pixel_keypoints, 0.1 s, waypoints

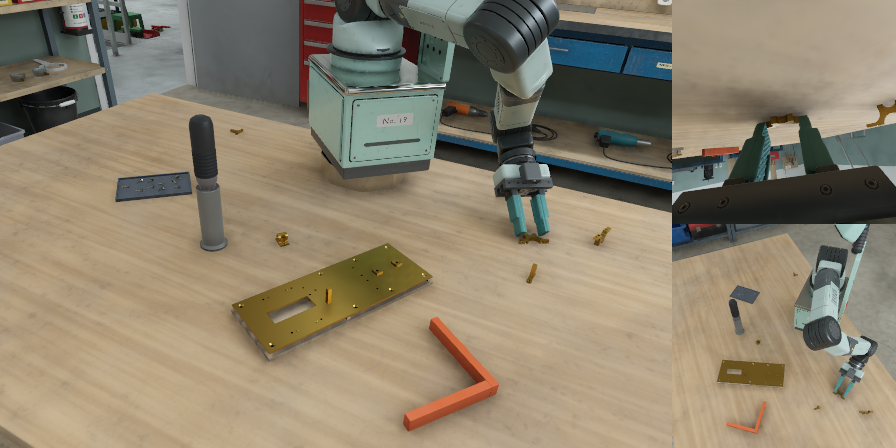R 366 8 927, 6 94 -33, 99 -2 12, 35. Camera 506, 4 -85 -53

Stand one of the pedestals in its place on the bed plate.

R681421501687507504698507499
